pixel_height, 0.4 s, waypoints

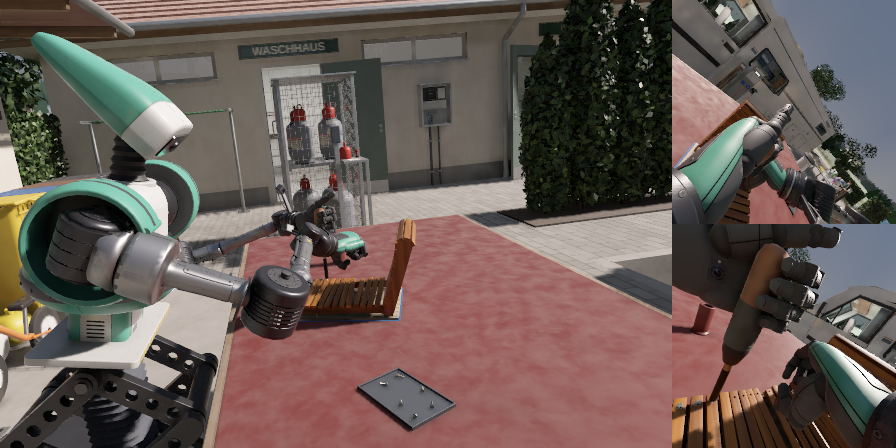R 8 385 1188, 21 87 45, 68 -46 57, 0, tips 18 36 106, 18 59 108, 7 44 74, -10 40 66, -21 39 60. L -62 251 1167, 13 -7 -99, -98 12 -13, 0, tips 67 -95 79, 22 -47 80, 5 -44 79, -11 -37 75, -29 -44 76. Base. Camera 481, -2 22 97, 100 9 0

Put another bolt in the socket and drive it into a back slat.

R351262096t500500500i500500500m500500500r500500500l500500500 L320218229500500500501t498499500i500500497m501500497r500500496l500500499 B500500500
